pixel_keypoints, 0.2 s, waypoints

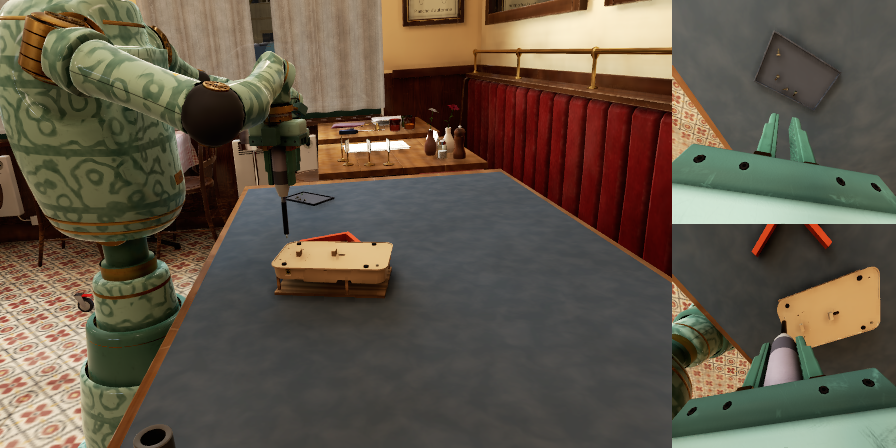R -113 -94 1097, 5 95 32, 95 5 -31, 33. L -136 -183 1683, 6 96 27, 88 8 -47, 16. Base. Camera 465, -6 -95 -31

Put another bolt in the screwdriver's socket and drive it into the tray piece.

R440344500436431499455431501 L453370515461426515452424519 B500500500
